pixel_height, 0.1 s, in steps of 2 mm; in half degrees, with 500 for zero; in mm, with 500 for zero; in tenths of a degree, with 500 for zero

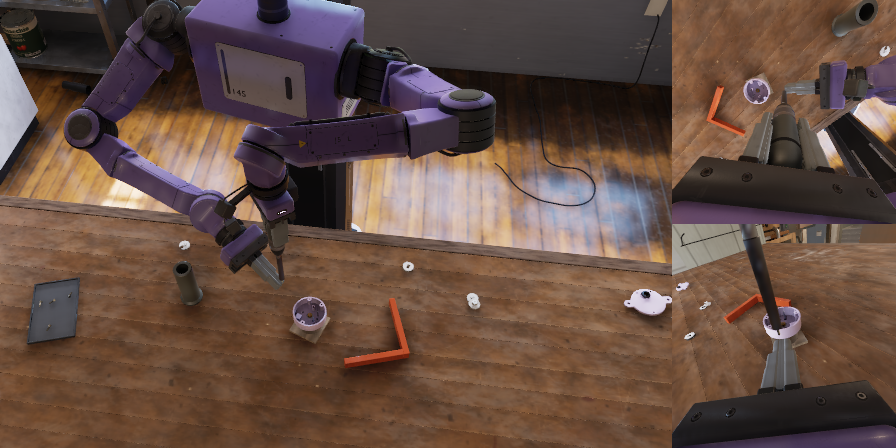R -127 1092 708, 69 35 -63, -67 0 -74, 0. L -114 909 699, 2 100 0, -48 1 88, 31. Base. Camera 1923, 0 79 62, 100 0 0

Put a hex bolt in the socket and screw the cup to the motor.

R276281415500500500540 L275231508500499500470 B500500500
